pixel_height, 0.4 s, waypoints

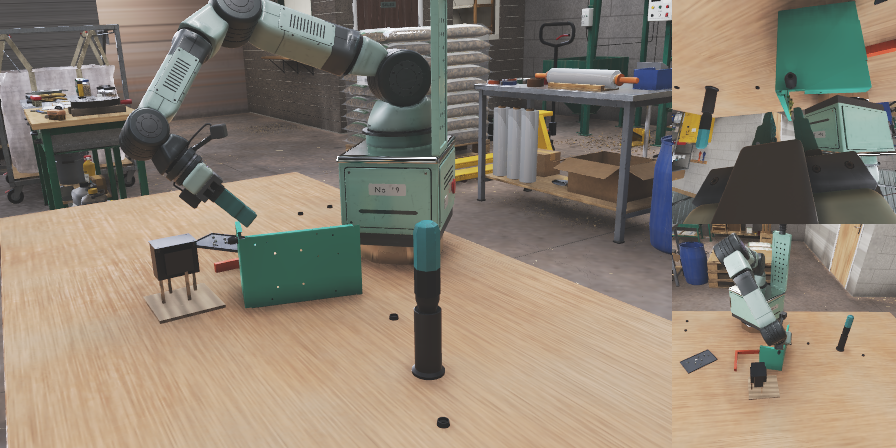R -176 305 1090, 71 70 4, -20 15 97, 28. Camera 479, -2 29 96, 100 5 0

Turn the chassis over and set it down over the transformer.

R266232139
